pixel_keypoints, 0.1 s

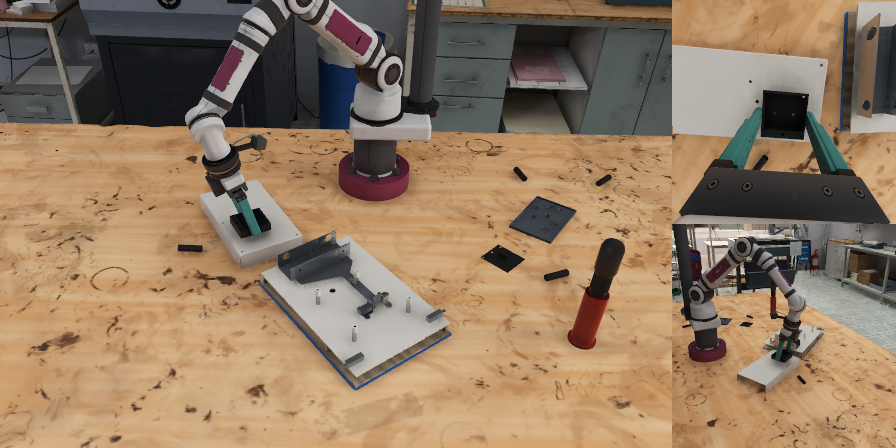R -179 -7 1270, 22 71 67, 47 53 -71, 61. Camera 815, 0 -80 -60

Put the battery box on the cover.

R394428502406481499420508504
